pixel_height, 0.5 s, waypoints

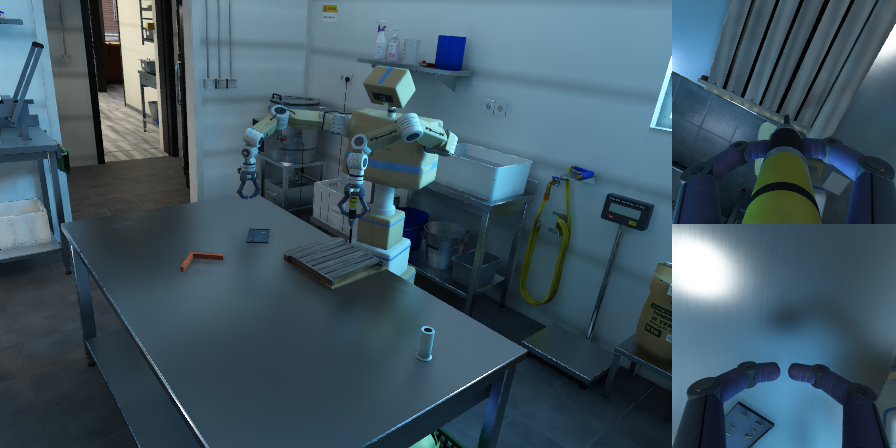R -366 803 2272, 0 100 0, 74 0 67, 7, tips 0 -12 130, 0 12 131. L 120 730 1921, -1 100 -10, -93 3 37, 24, tips 0 22 130, 0 -19 130. Base. Camera 894, 3 37 93, 100 -7 0

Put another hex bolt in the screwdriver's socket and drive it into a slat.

R248198092500500500499t500500500i500500500 L351216166500500500485t500480488i500529479 B500500500
